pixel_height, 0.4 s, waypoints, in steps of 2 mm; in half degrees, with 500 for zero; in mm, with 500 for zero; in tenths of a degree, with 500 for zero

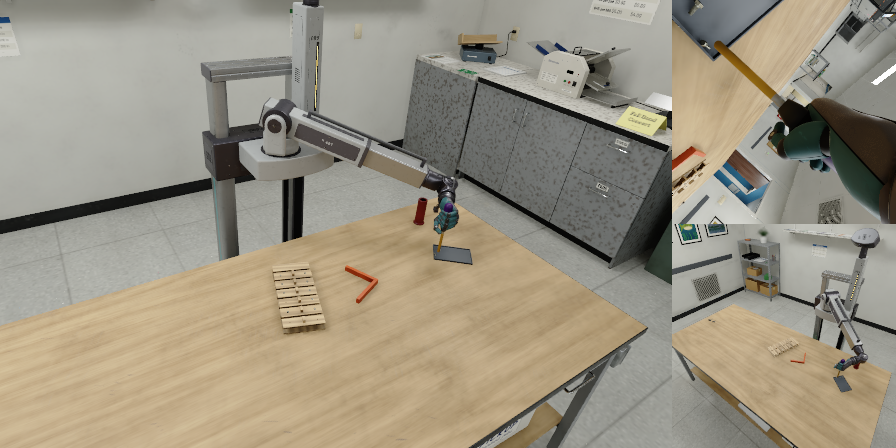R 421 897 1385, -74 10 -66, 67 20 -71, 0, tips 36 64 102, 19 31 74, 5 29 74, -8 26 68, -20 28 66. Base. Camera 1815, 4 55 84, 100 -6 0

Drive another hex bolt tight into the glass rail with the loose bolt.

R434225461501502499500t498502500i500499496m500500500r500500497l502501484
